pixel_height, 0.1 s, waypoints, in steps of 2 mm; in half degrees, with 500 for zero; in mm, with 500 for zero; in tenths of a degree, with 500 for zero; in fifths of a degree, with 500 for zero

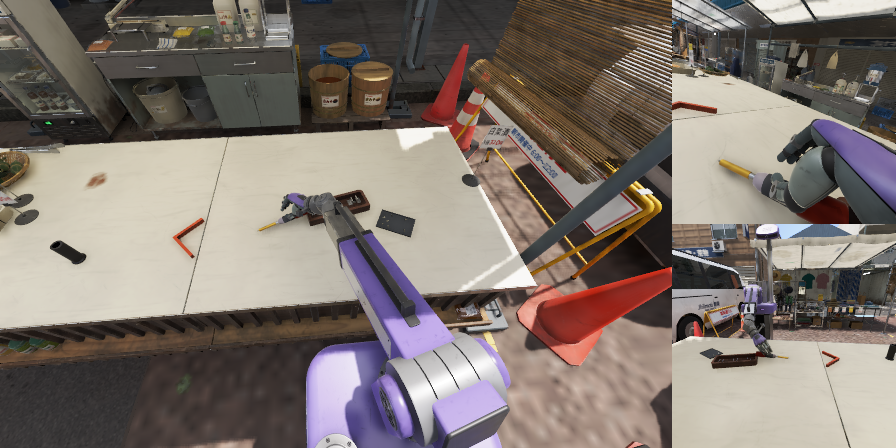R -199 822 652, -52 85 -6, -50 -25 83, 22, tips 17 35 118, 20 68 122, 4 76 122, -12 83 120, -28 84 106. Base. Head -5 54. Camera 1653, 0 81 59, 100 0 0

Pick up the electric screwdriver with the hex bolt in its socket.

R288211416499498505527t499478504i501514501m500506501r500500500l500501500 B500499500
